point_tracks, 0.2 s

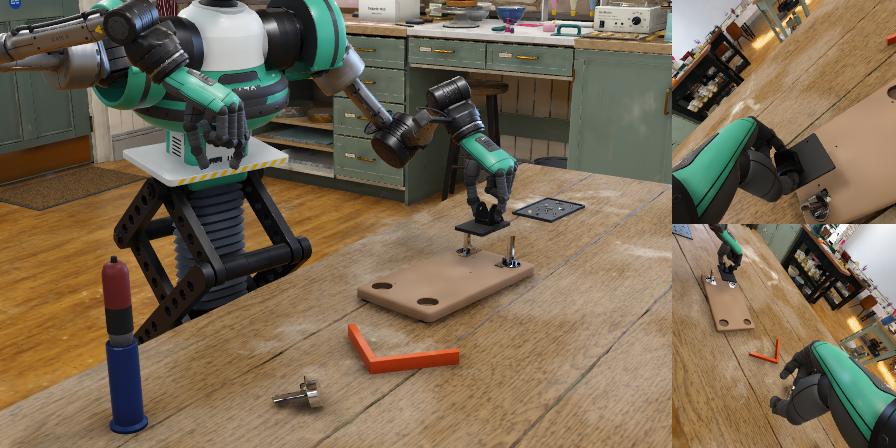R -165 -91 1282, 2 95 31, 100 1 -9, 15, tips 15 26 124, 15 69 126, 6 43 74, -10 40 66, -22 39 59. L 270 -22 1616, 1 95 30, -73 -20 66, 16, tips 16 -25 124, 16 -66 125, 7 -45 62, -10 -43 56, -22 -42 51. Base. Camera 594, -1 -95 -31
0: (212.9, 73.6, 1.244)
1: (205.7, 158.8, 1.283)
2: (230.3, 158.9, 1.280)
3: (0.015, 0.026, 0.124)
4: (0.015, 0.069, 0.126)
5: (0.006, 0.043, 0.074)
6: (-0.010, 0.040, 0.066)
7: (-0.022, 0.039, 0.059)
10: (489.4, 144.6, 1.581)
11: (478.4, 208.8, 1.628)
12: (495.2, 212.6, 1.605)
13: (0.016, -0.025, 0.124)
14: (0.016, -0.066, 0.125)
15: (0.007, -0.045, 0.062)
16: (-0.010, -0.043, 0.056)
17: (-0.022, -0.042, 0.051)
base: (0.000, 0.000, 0.000)

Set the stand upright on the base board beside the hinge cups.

0: (212.9, 73.7, 1.244)
1: (205.6, 158.8, 1.283)
2: (230.4, 158.9, 1.280)
3: (0.015, 0.026, 0.125)
4: (0.015, 0.068, 0.126)
5: (0.006, 0.044, 0.074)
6: (-0.010, 0.041, 0.066)
7: (-0.021, 0.039, 0.059)
10: (482.6, 149.5, 1.572)
11: (475.2, 214.8, 1.615)
12: (484.8, 217.0, 1.601)
13: (0.017, -0.038, 0.121)
14: (0.017, -0.054, 0.122)
15: (0.007, -0.045, 0.063)
17: (-0.021, -0.041, 0.051)
